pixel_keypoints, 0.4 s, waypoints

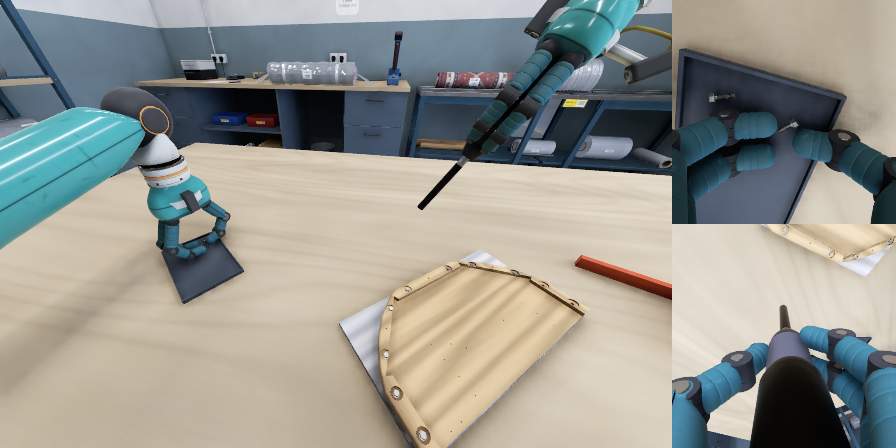R 197 -116 296, -46 70 56, -50 31 -80, 19, tips 0 -17 144, 12 19 146, -12 19 145. L -255 45 440, 2 79 61, 56 -52 65, 10, tips 0 14 129, 12 -13 130, -12 -13 130. Base. Head 12 36. Camera 298, 0 -81 -59

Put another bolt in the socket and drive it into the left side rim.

R744207497648367479648366519t500528484i500473488m500479491 L343455502375529495366539508t500495500i500505500m500505500 B500500500 E500500
